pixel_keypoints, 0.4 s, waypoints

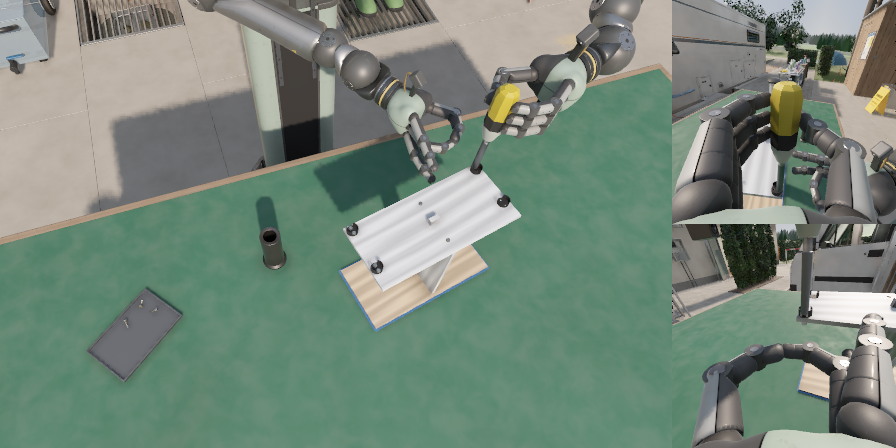R 222 -148 873, 75 63 -19, -65 66 -38, 0, tips 0 -8 128, 23 89 140, 0 4 130, -23 78 145. L 254 -174 707, -83 47 -30, -56 -72 40, 27, tips 0 24 145, 23 -21 146, 0 -20 146, -23 -20 147. Base. Camera 1634, 2 -49 -87

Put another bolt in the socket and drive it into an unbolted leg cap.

R568322500t500503498i500501500m500492495r500500500 L721281503660317499674337507t500476491i500513496m500513495r500513496
